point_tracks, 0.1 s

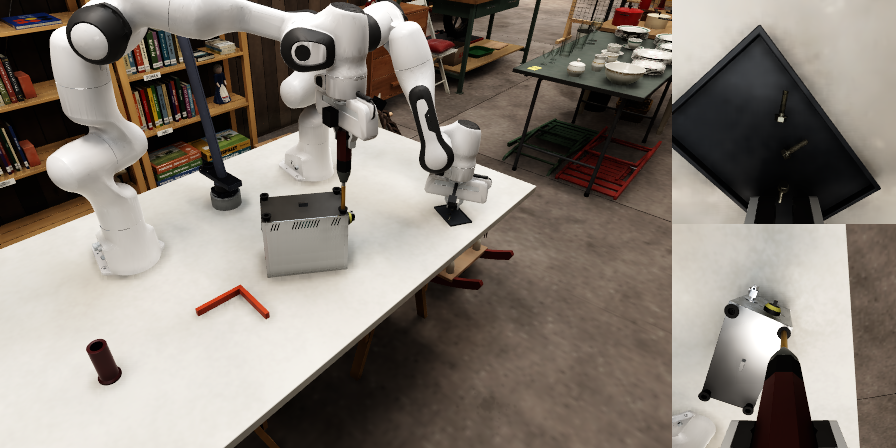R 21 -199 1055, -1 81 59, 55 49 -67, 34. L 391 -63 1509, -3 84 54, -93 -22 28, 10. Camera 847, 0 -81 -58
0: (345.2, 87.0, 0.984)
1: (337.7, 133.7, 1.073)
2: (350.7, 142.1, 1.037)
10: (458.4, 171.7, 1.444)
11: (447.5, 203.2, 1.514)
12: (456.6, 205.0, 1.505)

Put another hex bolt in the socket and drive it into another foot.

0: (344.8, 87.2, 0.984)
1: (338.9, 134.6, 1.069)
2: (349.5, 141.3, 1.040)
10: (458.3, 172.2, 1.446)
11: (447.4, 203.7, 1.515)
12: (456.5, 205.5, 1.506)
